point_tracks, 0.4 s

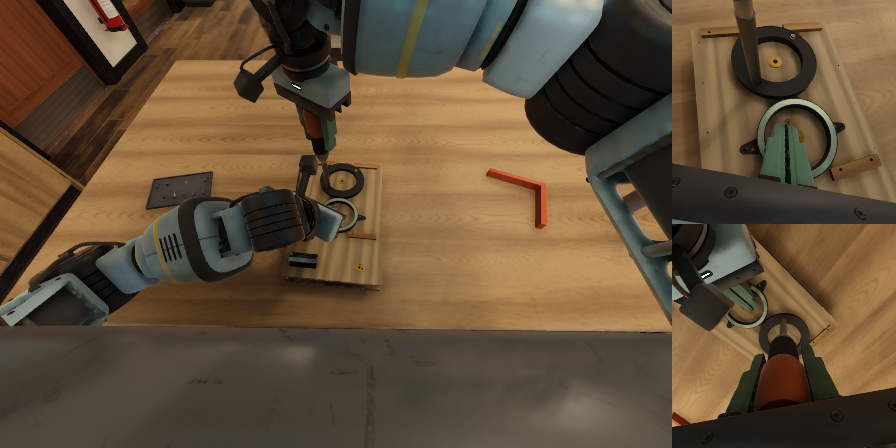R -28 -155 419, 9 45 89, -76 -54 35, 37. L -12 -26 508, 34 -11 93, 86 43 -27, 2. Base. Camera 471, 0 -51 -86
0: (305.8, 65.6, 0.312)
1: (331.4, 142.7, 0.409)
2: (307.7, 129.5, 0.429)
10: (303.6, 215.0, 0.396)
11: (333.8, 213.0, 0.505)
12: (325.1, 208.7, 0.511)
base: (0.000, 0.000, 0.000)

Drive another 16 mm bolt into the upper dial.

0: (312.1, 68.7, 0.309)
1: (333.4, 139.5, 0.415)
2: (307.7, 135.9, 0.421)
10: (304.3, 217.5, 0.408)
11: (332.1, 216.3, 0.519)
12: (324.4, 212.5, 0.524)
